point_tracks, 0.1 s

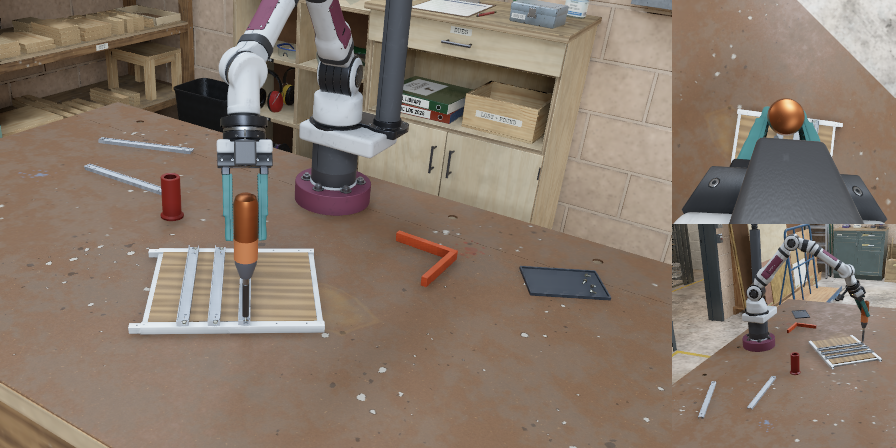R -135 13 1066, 2 100 0, -99 2 -16, 37. Camera 690, 6 -89 -46
0: (243.6, 151.6, 1.066)
1: (264.0, 231.5, 1.071)
2: (225.6, 232.1, 1.062)

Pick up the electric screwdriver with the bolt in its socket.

0: (243.4, 151.6, 1.066)
1: (260.5, 231.4, 1.070)
2: (228.9, 232.0, 1.063)
